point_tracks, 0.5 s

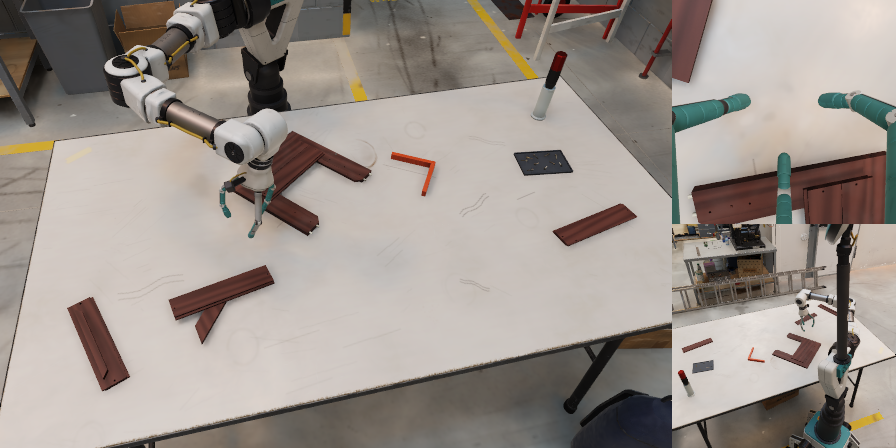R -225 -10 1281, -26 64 73, -32 -77 56, 80, tips 0 -46 199, 40 24 200, -40 23 200. Base. Camera 1783, 1 -66 -76
0: (252.5, 186.1, 1.193)
1: (250.3, 234.3, 1.253)
2: (241.6, 204.2, 1.309)
3: (0.000, -0.046, 0.199)
4: (0.040, 0.024, 0.200)
5: (-0.040, 0.023, 0.200)
base: (0.000, 0.000, 0.000)

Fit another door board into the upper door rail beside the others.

0: (232.9, 217.4, 1.132)
1: (213.6, 265.2, 1.176)
2: (236.7, 240.0, 1.250)
5: (-0.040, 0.023, 0.199)
